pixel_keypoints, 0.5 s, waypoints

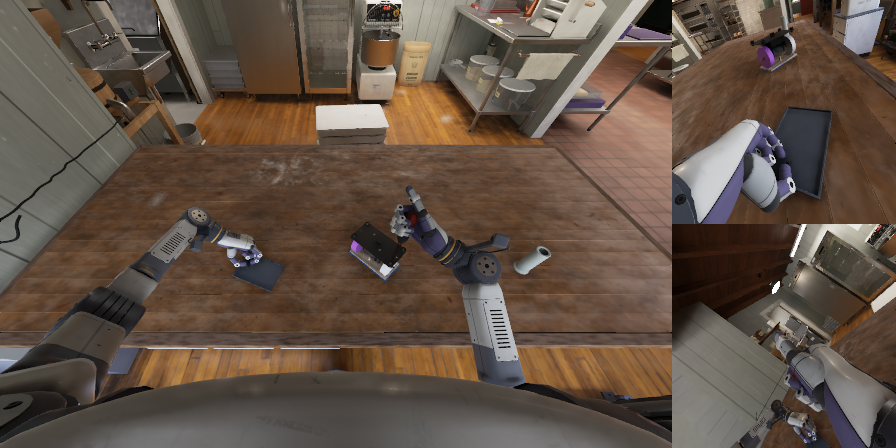R 110 -8 488, -98 -3 -21, -7 -87 48, 0, tips 67 95 80, 22 39 73, 5 32 59, -11 30 56, -28 39 69. L -300 142 775, 11 85 51, -95 24 -19, 2, tips 18 -35 106, 18 -60 107, 6 -44 74, -10 -40 66, -21 -39 59. Base. Head 0 52. Camera 698, 0 -61 -79

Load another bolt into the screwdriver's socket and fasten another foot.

R598496499550499499548487499t497501500i500500498m500502498r500501498l499500498 L403519507412562508415560505t501496498i501505498m500500495r500500495l501499495 B500500500 E500500
